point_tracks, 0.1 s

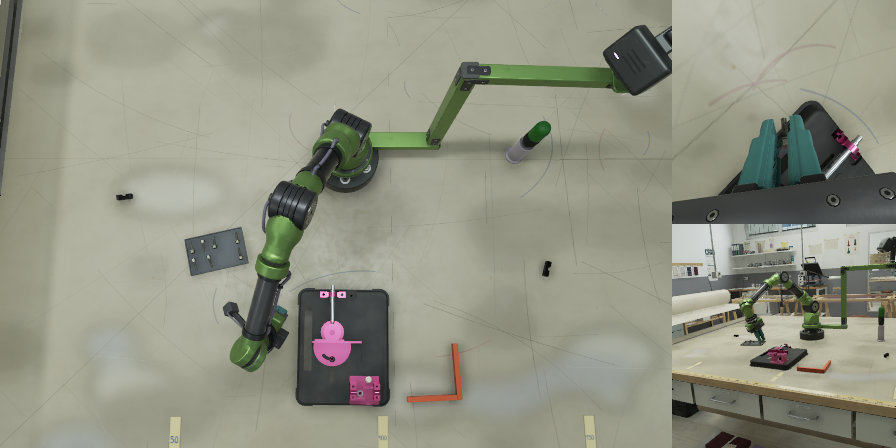R -136 214 1261, 16 -17 97, 48 -85 -23, 14. Camera 1364, 1 -18 -98
0: (262.1, 333.3, 1.144)
1: (273.9, 320.0, 1.265)
2: (280.4, 308.5, 1.257)

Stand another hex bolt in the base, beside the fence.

0: (272.3, 348.4, 1.137)
1: (290.4, 337.6, 1.254)
2: (293.1, 329.8, 1.251)
